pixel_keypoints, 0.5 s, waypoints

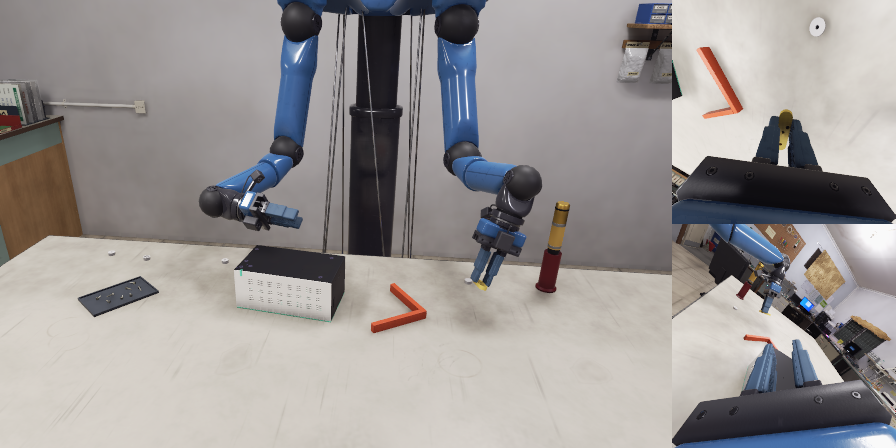R -98 -13 1158, 92 19 -34, -21 -50 -84, 25. L 320 119 1091, -34 92 18, 94 34 4, 17. Base. Camera 609, 1 -92 -39

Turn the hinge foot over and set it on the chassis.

R454472507503478525501482527 L636482545599540541594530524 B500500500
